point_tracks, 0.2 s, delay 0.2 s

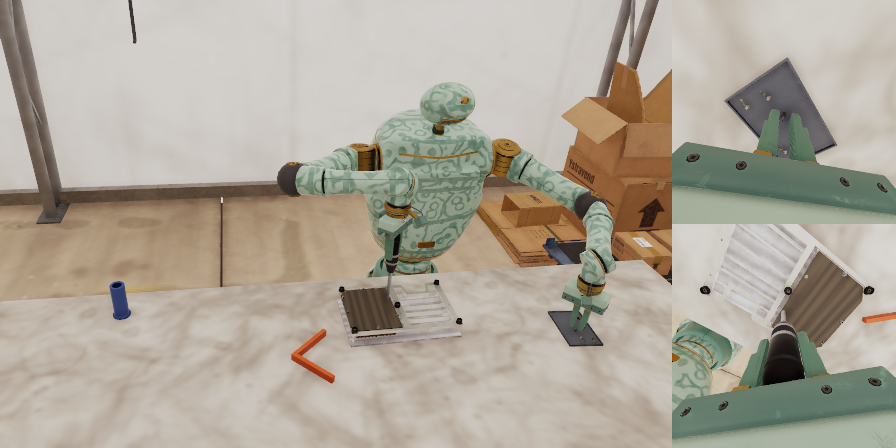R 156 77 1542, -4 87 49, -56 38 -73, 34. L 674 280 1568, -4 87 49, -76 -35 55, 14. Base. Camera 1013, 4 -87 -49
0: (395.8, 212.5, 1.483)
1: (396.4, 246.8, 1.562)
2: (386.7, 255.1, 1.522)
10: (587.8, 288.2, 1.509)
11: (570.4, 320.4, 1.577)
12: (582.4, 325.8, 1.559)
base: (0.000, 0.000, 0.000)

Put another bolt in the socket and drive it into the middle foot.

0: (395.7, 214.2, 1.485)
1: (393.3, 251.0, 1.551)
2: (389.7, 254.0, 1.537)
10: (586.8, 291.1, 1.514)
11: (569.5, 323.1, 1.582)
12: (581.4, 328.5, 1.564)
